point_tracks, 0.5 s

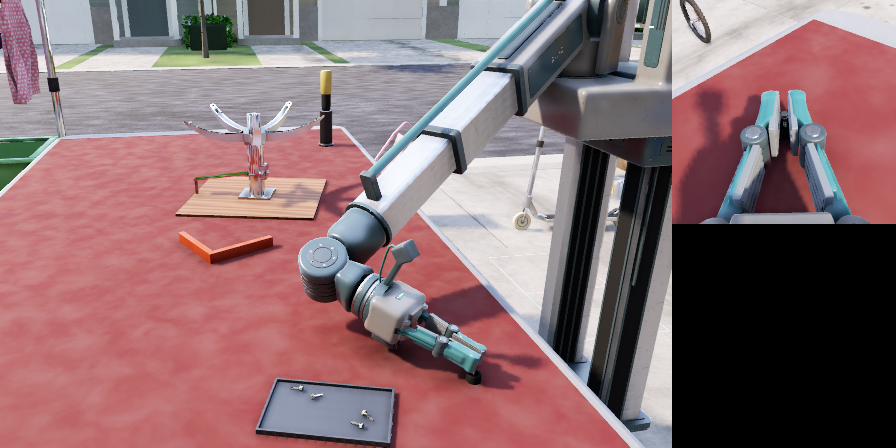R 166 163 746, 80 43 -42, -57 30 -77, 6. Base. Camera 456, 0 -93 -36
0: (387.7, 306.7, 0.797)
1: (472.5, 349.0, 0.756)
2: (464.1, 358.9, 0.736)
base: (0.000, 0.000, 0.000)

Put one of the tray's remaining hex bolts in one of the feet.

0: (388.6, 310.1, 0.797)
1: (472.5, 353.6, 0.754)
2: (465.9, 361.3, 0.738)
